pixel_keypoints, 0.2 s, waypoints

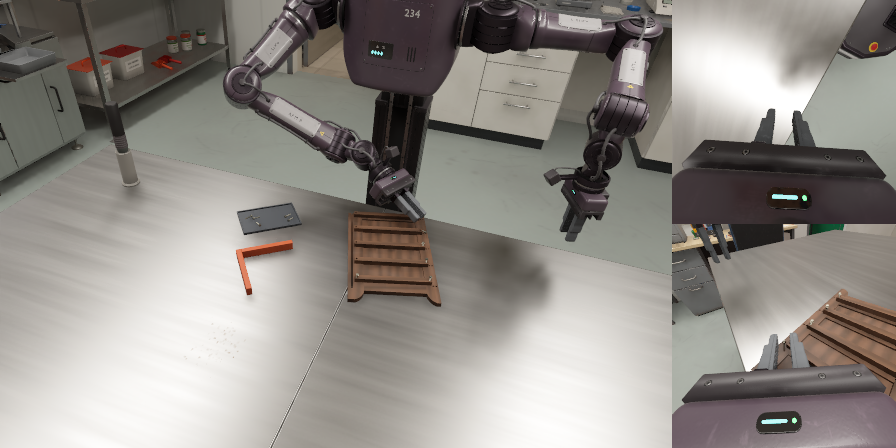R 202 -23 1172, 61 74 -27, -72 39 -57, 16. L 530 18 1079, -4 80 60, 3 -60 80, 24. Base. Camera 1490, 4 -80 -60

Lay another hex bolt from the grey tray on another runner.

R536414483568467490560474494 L748444500726501500733519500 B500501500
